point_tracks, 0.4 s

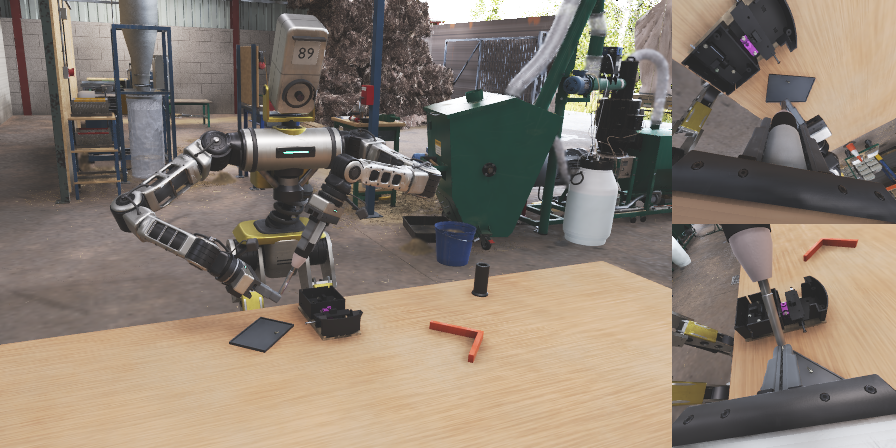R -150 176 1367, 73 52 45, 35 28 -89, 1. L -71 51 1359, -47 88 8, -36 -10 -93, 36. Base. Camera 643, 3 -96 -28
0: (233.6, 271.8, 1.313)
1: (272.4, 293.7, 1.377)
2: (274.6, 297.1, 1.358)
10: (328.7, 200.2, 1.350)
11: (300.7, 243.2, 1.333)
12: (310.2, 244.9, 1.385)
base: (0.000, 0.000, 0.000)

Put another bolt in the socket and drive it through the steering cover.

0: (233.6, 271.7, 1.313)
1: (272.4, 293.7, 1.376)
2: (274.5, 297.0, 1.359)
10: (328.5, 199.7, 1.350)
11: (302.5, 243.5, 1.337)
12: (308.4, 243.8, 1.381)
